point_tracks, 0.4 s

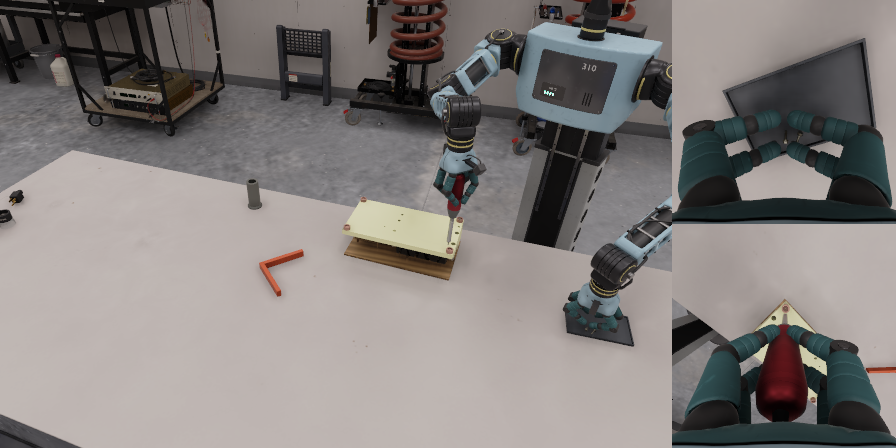R 293 -66 1228, 5 83 56, -91 27 -32, 6, tips 19 -11 130, 19 11 129, -19 7 128, -19 -8 128. L 619 239 1223, 11 70 71, 80 35 -48, 5, tips 19 10 109, 19 -10 109, -19 -11 110, -19 11 109. Base. Camera 929, 0 -81 -59
0: (458.1, 151.8, 1.161)
1: (458.3, 194.7, 1.232)
2: (449.5, 197.4, 1.224)
3: (0.019, -0.011, 0.130)
4: (0.019, 0.011, 0.129)
5: (-0.019, 0.007, 0.128)
6: (-0.019, -0.008, 0.128)
10: (600.4, 291.1, 1.138)
11: (592.9, 323.0, 1.217)
12: (582.4, 318.5, 1.228)
13: (0.019, 0.010, 0.109)
14: (0.019, -0.010, 0.109)
15: (-0.019, -0.011, 0.110)
16: (-0.019, 0.011, 0.109)
base: (0.000, 0.000, 0.000)

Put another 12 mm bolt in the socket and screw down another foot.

0: (460.4, 156.2, 1.156)
1: (459.4, 199.3, 1.226)
2: (452.6, 201.4, 1.219)
3: (0.018, -0.003, 0.126)
4: (0.020, -0.006, 0.121)
5: (-0.018, -0.004, 0.123)
6: (-0.018, 0.005, 0.121)
10: (600.5, 291.1, 1.138)
11: (593.0, 322.9, 1.217)
12: (582.4, 318.4, 1.228)
13: (0.019, 0.011, 0.109)
15: (-0.019, -0.011, 0.109)
